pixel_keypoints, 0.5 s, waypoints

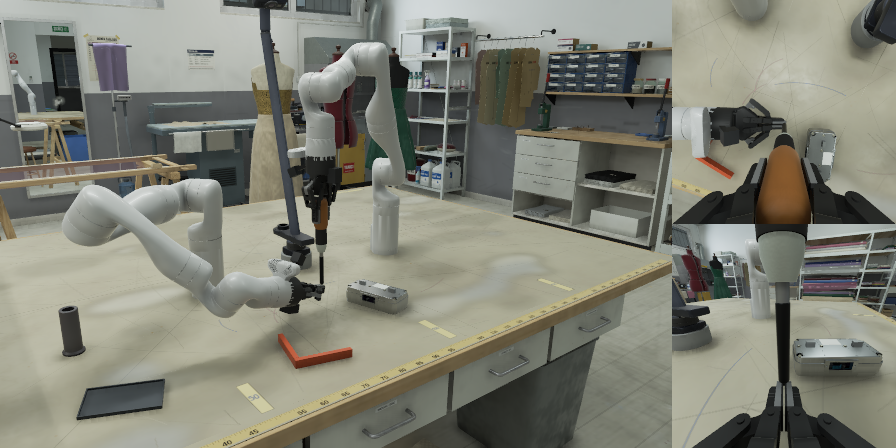R -50 170 1401, 57 6 82, 80 16 -57, 2. L -38 -29 1365, 0 97 26, 53 -22 82, 36. Camera 599, 0 -96 -27

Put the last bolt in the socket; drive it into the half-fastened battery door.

R451599500478594498482596501 L484411500487478496481483504
